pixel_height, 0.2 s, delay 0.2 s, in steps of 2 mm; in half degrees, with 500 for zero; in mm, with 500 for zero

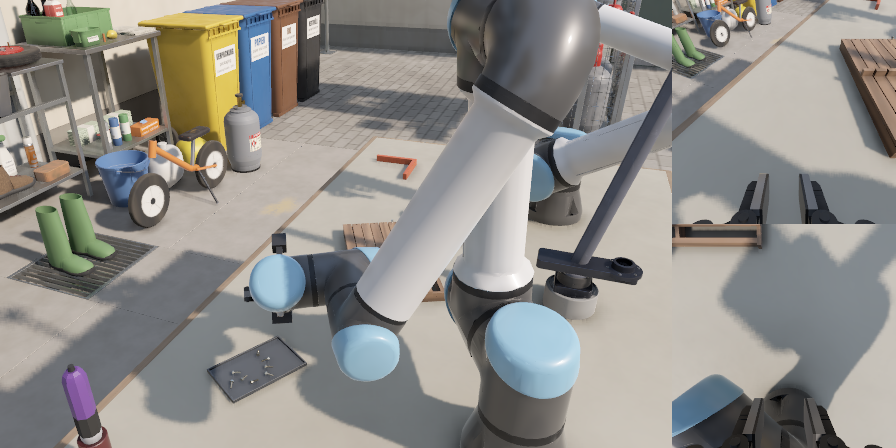R 382 431 1331, 0 100 -1, -8 1 100, 30. L -106 600 858, -7 62 78, 100 0 8, 22. Camera 1454, -1 47 88, 100 2 0

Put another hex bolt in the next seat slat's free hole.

R496120512500500500500 L256332412519500501500
